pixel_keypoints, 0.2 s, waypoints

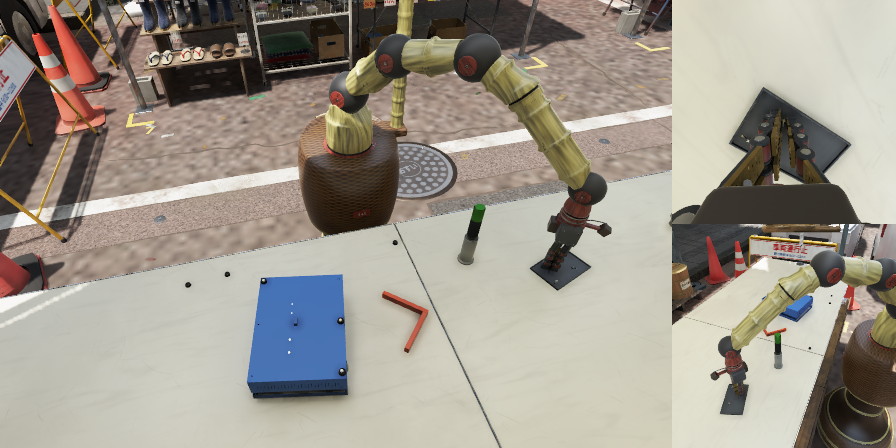R 623 113 1192, 4 72 70, 37 -66 65, 6. Base. Camera 961, -4 -71 -70

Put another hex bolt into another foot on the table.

R727510493713556496713550492
